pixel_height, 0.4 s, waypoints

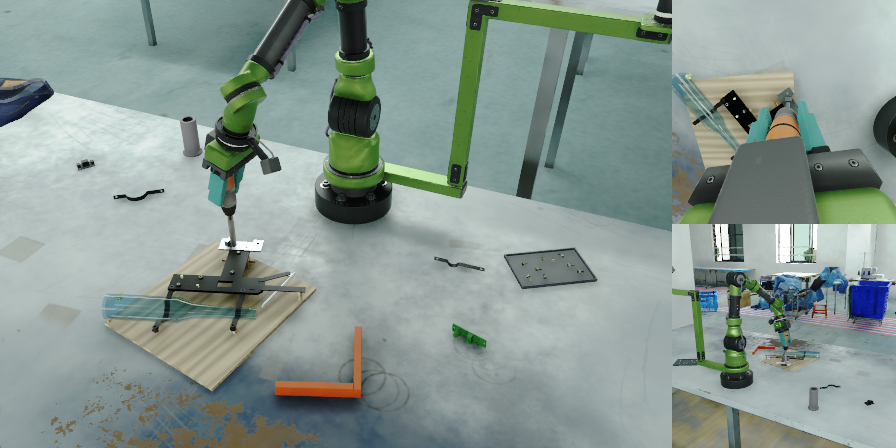R -205 627 940, -27 95 15, 48 -1 87, 35. Camera 787, 0 60 80, 100 0 0

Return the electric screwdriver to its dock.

R223188165499500500465
